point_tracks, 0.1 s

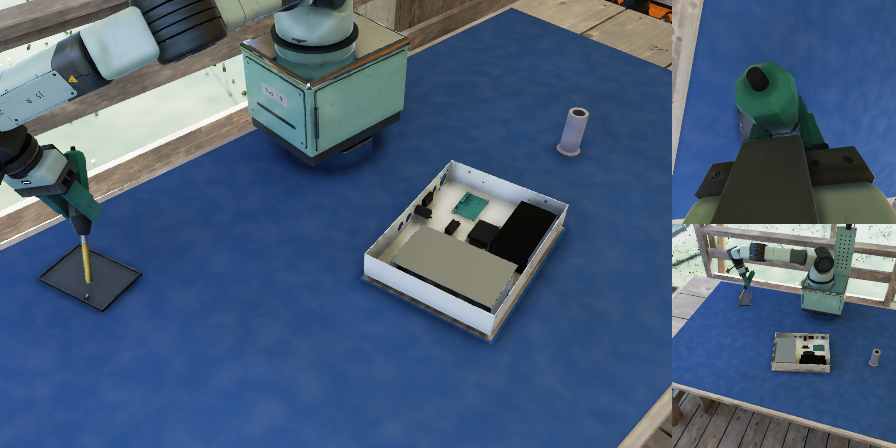R -412 -20 1073, 41 58 70, 88 -6 -47, 38. Camera 830, 0 -74 -68
0: (27.2, 163.1, 0.989)
1: (69.4, 211.8, 1.087)
2: (94.5, 209.4, 1.059)

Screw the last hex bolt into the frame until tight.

0: (17.5, 172.5, 0.963)
1: (68.9, 213.2, 1.063)
2: (78.8, 212.0, 1.055)
